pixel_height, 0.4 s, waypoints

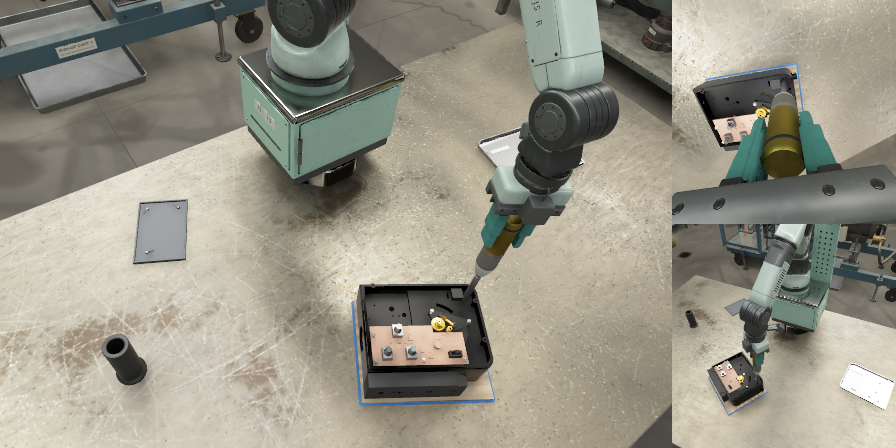R 296 592 440, -4 100 -6, 100 4 6, 33. Camera 829, 6 80 60, 100 -8 0

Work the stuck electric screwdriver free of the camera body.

R501232239499500502467
